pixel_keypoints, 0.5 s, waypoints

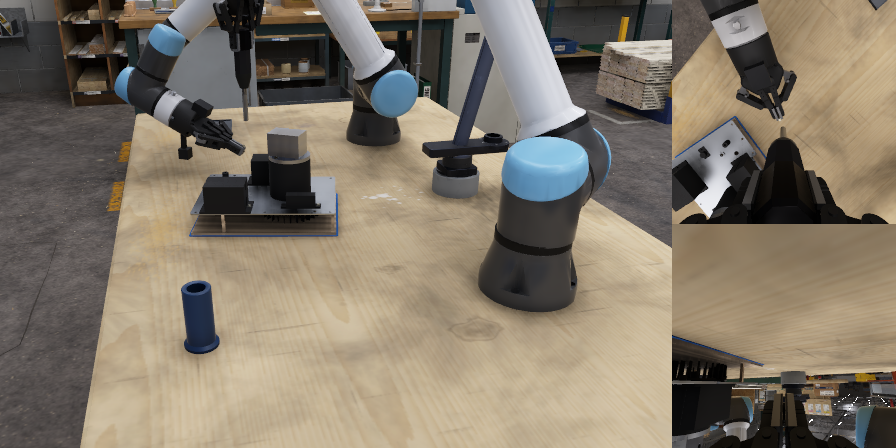R -233 -178 1444, 86 51 0, 25 -42 87, 2. L -200 -394 1340, 0 90 43, 56 -36 75, 34. Camera 510, 0 -91 -41

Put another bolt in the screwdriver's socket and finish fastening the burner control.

R353344500397385502399382498 L401169521411254517398259524
